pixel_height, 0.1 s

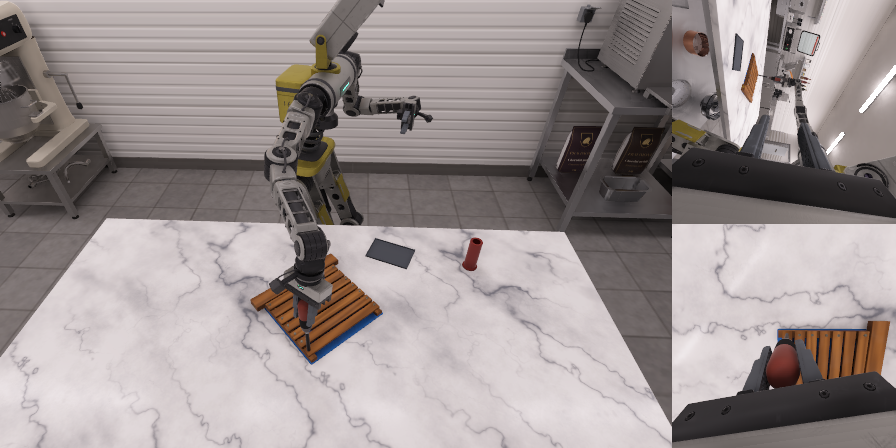R -88 809 596, -13 98 -16, -78 0 62, 32. L 259 749 1459, -32 -1 -95, 0 -100 1, 40. Base. Camera 987, -1 65 76, 100 1 0

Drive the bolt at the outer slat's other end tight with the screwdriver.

R303316175500500500468 L403125238500500500500 B500500500
